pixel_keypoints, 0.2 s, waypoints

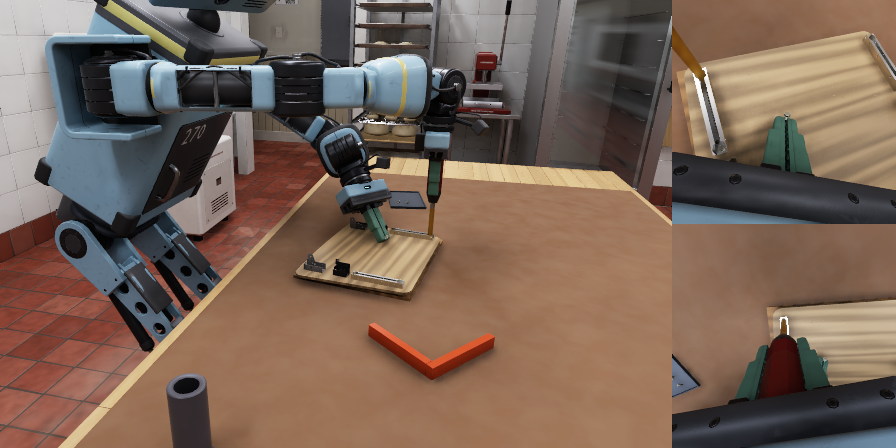R 208 -79 1066, -1 94 34, -23 33 -92, 30. L 99 26 1077, 39 89 -24, -80 19 -57, 2. Base. Camera 426, 2 -94 -35

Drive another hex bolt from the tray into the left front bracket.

R602352497597435484596439510 L522444500542518502547516499 B500500500
